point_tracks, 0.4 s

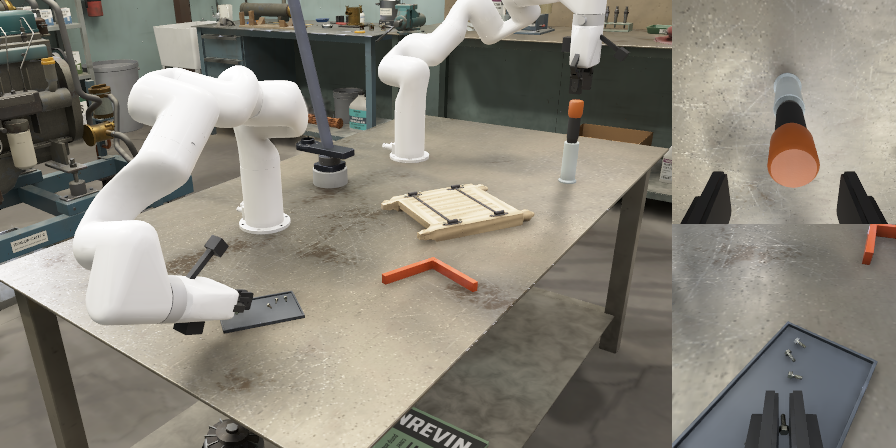R -173 134 1094, 58 10 81, 78 23 -59, 6. L 648 -371 1636, 3 92 39, -64 32 -70, 62. Camera 596, -3 -92 -39
0: (184.8, 298.3, 0.997)
1: (232.4, 296.4, 1.102)
2: (242.4, 300.8, 1.087)
10: (585.5, 35.8, 1.589)
11: (574.1, 85.4, 1.607)
12: (585.2, 80.4, 1.665)

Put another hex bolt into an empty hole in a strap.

0: (239.7, 273.7, 0.989)
1: (279.3, 273.5, 1.097)
2: (288.3, 276.3, 1.086)
